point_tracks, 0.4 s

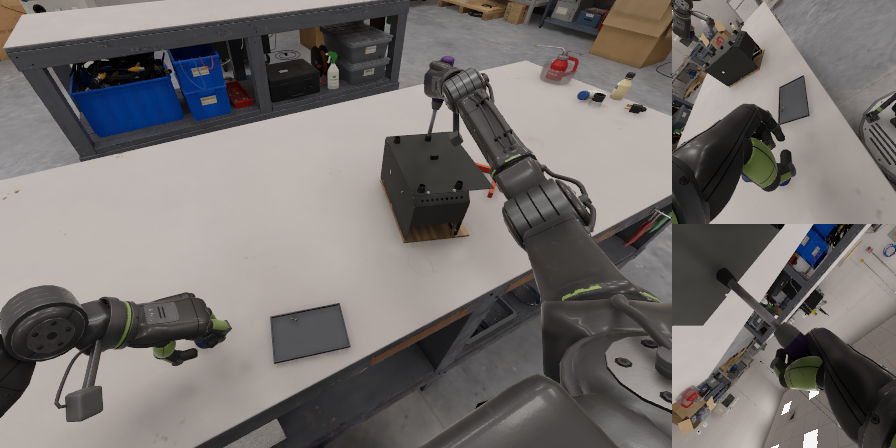R 296 -358 785, 66 -46 60, -74 -27 61, 0, tips 35 64 103, 20 39 66, 5 37 67, -10 32 64, -24 35 63. L -217 206 513, 3 68 73, -85 41 -34, 6, tips 18 -32 107, 18 -62 108, 6 -43 74, -10 -40 66, -21 -39 60. Base. Head -26 46. Camera 606, 0 -69 -72
0: (430.1, 90.2, 0.713)
1: (456.8, 80.4, 0.779)
2: (449.0, 80.5, 0.791)
3: (0.035, 0.064, 0.103)
4: (0.020, 0.039, 0.066)
5: (0.005, 0.037, 0.067)
6: (-0.010, 0.032, 0.064)
7: (-0.024, 0.035, 0.063)
10: (172.5, 314.7, 0.425)
11: (195.1, 353.0, 0.509)
12: (210.5, 344.5, 0.517)
13: (0.018, -0.032, 0.107)
14: (0.018, -0.062, 0.108)
15: (0.006, -0.043, 0.074)
16: (-0.010, -0.040, 0.066)
17: (-0.021, -0.039, 0.060)
base: (0.000, 0.000, 0.000)
head: (-0.458, 0.802)

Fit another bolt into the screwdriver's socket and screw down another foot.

0: (429.3, 93.1, 0.718)
1: (456.2, 82.6, 0.783)
2: (448.5, 82.7, 0.795)
3: (0.034, 0.065, 0.102)
4: (0.021, 0.047, 0.057)
5: (0.005, 0.046, 0.058)
6: (-0.011, 0.042, 0.052)
7: (-0.023, 0.041, 0.045)
10: (172.9, 314.5, 0.426)
11: (195.4, 352.8, 0.509)
12: (210.8, 344.3, 0.518)
14: (0.017, -0.063, 0.108)
15: (0.006, -0.044, 0.074)
17: (-0.021, -0.039, 0.059)
head: (-0.456, 0.802)
